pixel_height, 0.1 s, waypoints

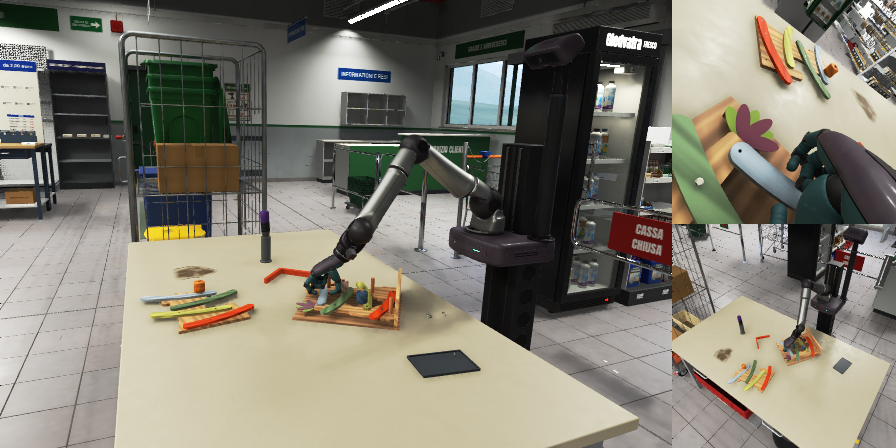R -23 542 1381, 3 100 4, -100 3 3, 23, tips 16 20 106, 17 73 107, 6 43 74, -10 40 66, -22 39 59. Base. Camera 573, 1 22 98, 100 -3 0

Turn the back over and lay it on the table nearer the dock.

R323286062500500500501t500500500i499500500m500500500r500499500l500500500 B500499500
